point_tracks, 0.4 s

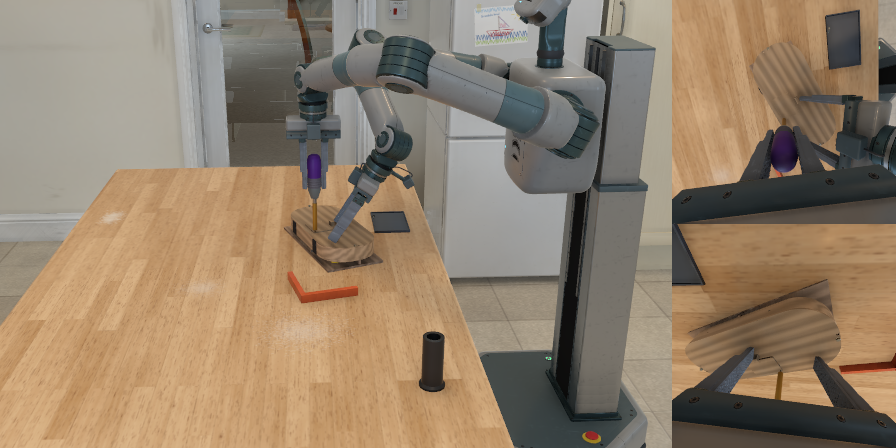R 3 9 1997, -52 77 37, -12 36 -92, 110. L -53 -100 1964, 1 93 37, 100 -2 3, 34. Base. Camera 1562, -1 -93 -36
0: (361.9, 188.6, 1.953)
1: (339.4, 217.3, 2.057)
2: (333.1, 236.3, 1.937)
10: (312.5, 134.7, 1.919)
11: (324.4, 182.0, 1.964)
12: (302.2, 182.4, 1.963)
base: (0.000, 0.000, 0.000)

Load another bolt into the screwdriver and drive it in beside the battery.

0: (361.9, 188.7, 1.953)
1: (339.4, 217.3, 2.057)
2: (333.1, 236.3, 1.937)
10: (311.7, 134.6, 1.921)
11: (321.8, 181.8, 1.966)
12: (303.6, 182.2, 1.965)
